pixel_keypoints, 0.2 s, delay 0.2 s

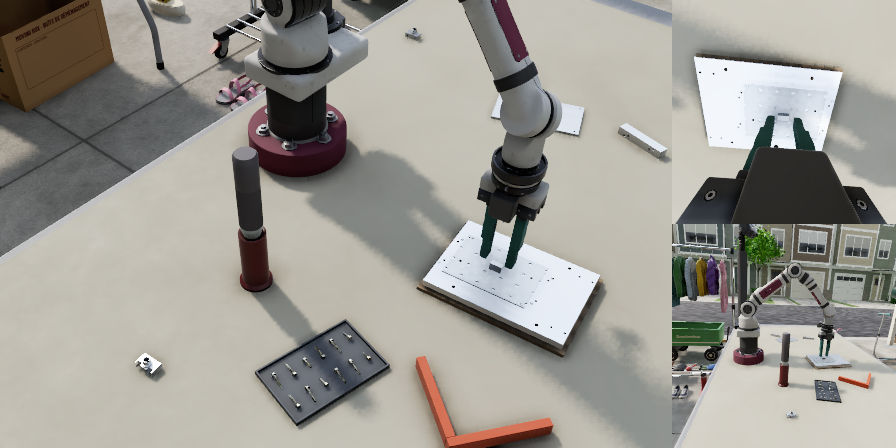R 231 42 1079, -1 72 69, -84 -38 38, 27. Camera 821, 1 -72 -69

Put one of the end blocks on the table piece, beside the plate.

R683371531684476531653461527
